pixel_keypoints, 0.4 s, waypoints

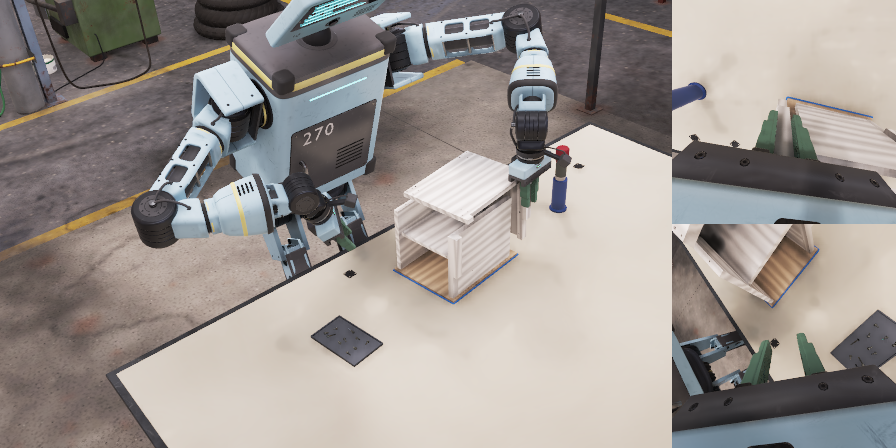R 28 35 1828, 50 48 72, 19 75 -63, 36. L 479 -61 1922, 12 81 58, -72 47 -51, 19. Base. Camera 1272, -10 -81 -57

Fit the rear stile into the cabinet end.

R497488529511526525518545526 L691408503685473505691466502 B500500500
